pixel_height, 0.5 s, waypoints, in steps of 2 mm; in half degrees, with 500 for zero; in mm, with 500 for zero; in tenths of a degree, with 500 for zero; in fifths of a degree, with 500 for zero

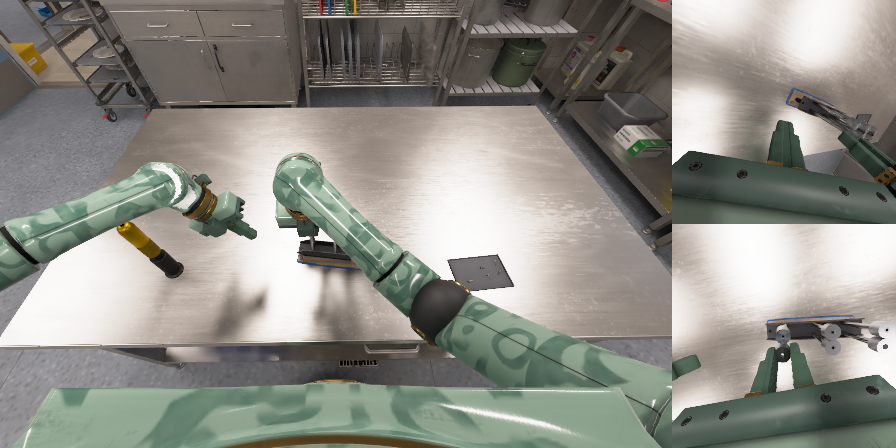R -61 512 339, -1 98 19, 100 0 5, 18. L -203 529 343, 50 86 5, 86 -50 9, 0. Base. Head 0 55. Camera 1431, 0 82 57, 100 0 0

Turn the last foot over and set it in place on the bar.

R309230459500500500482 L250233451500500500501 B500500500
